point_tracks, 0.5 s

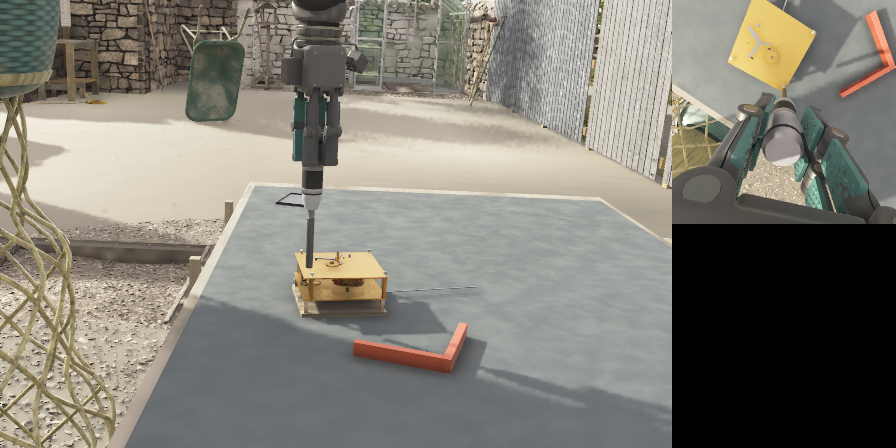R -30 -105 1060, -4 96 26, 37 26 -89, 30. Camera 428, 5 -96 -26
0: (316.8, 64.0, 1.028)
1: (308.0, 146.8, 1.082)
2: (320.1, 152.8, 1.038)

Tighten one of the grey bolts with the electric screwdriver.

0: (319.6, 68.9, 1.033)
1: (313.1, 152.3, 1.078)
2: (320.3, 155.9, 1.052)
